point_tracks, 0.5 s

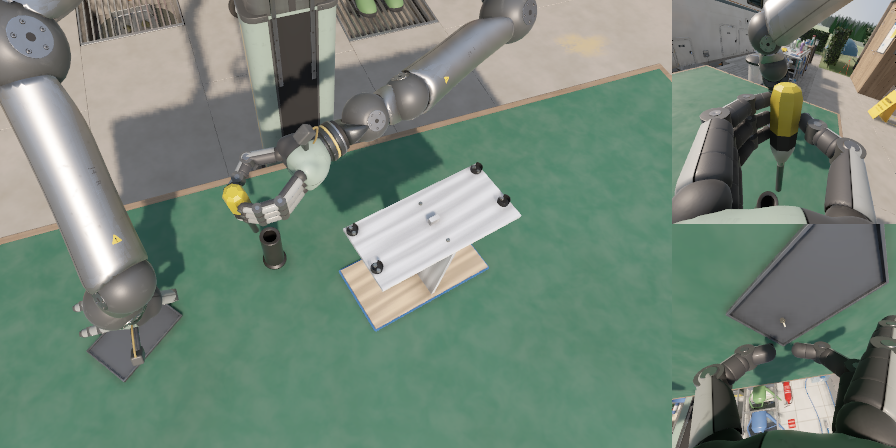R -353 148 866, -23 18 96, -94 23 -26, 16, tips 0 -18 129, 23 100 131, 0 16 131, -23 102 129. L -140 -37 713, -80 57 -18, -60 -76 25, 26, tips 0 24 144, 23 -20 146, 0 -20 146, -23 -20 147. Base. Camera 1634, 2 -49 -87
0: (129.4, 302.4, 0.751)
1: (152.0, 301.1, 0.871)
2: (131.6, 306.5, 0.862)
3: (0.000, -0.018, 0.129)
4: (0.023, 0.100, 0.131)
5: (0.000, 0.016, 0.131)
6: (-0.023, 0.102, 0.129)
10: (307.0, 155.0, 0.735)
11: (233.9, 186.9, 0.719)
12: (250.7, 209.9, 0.707)
13: (0.000, 0.024, 0.144)
14: (0.023, -0.020, 0.146)
15: (0.000, -0.020, 0.146)
16: (-0.023, -0.020, 0.147)
base: (0.000, 0.000, 0.000)

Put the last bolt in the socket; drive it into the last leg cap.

0: (119.8, 284.4, 0.769)
1: (147.6, 305.8, 0.877)
2: (134.5, 306.1, 0.875)
3: (0.000, -0.013, 0.127)
4: (0.023, 0.098, 0.134)
5: (0.000, 0.006, 0.127)
6: (-0.023, 0.097, 0.133)
10: (306.4, 154.3, 0.734)
11: (235.9, 189.9, 0.717)
12: (247.4, 205.6, 0.709)
13: (0.000, 0.000, 0.135)
14: (0.023, -0.007, 0.142)
15: (0.000, -0.006, 0.142)
16: (-0.023, -0.004, 0.141)
base: (0.000, 0.000, 0.001)
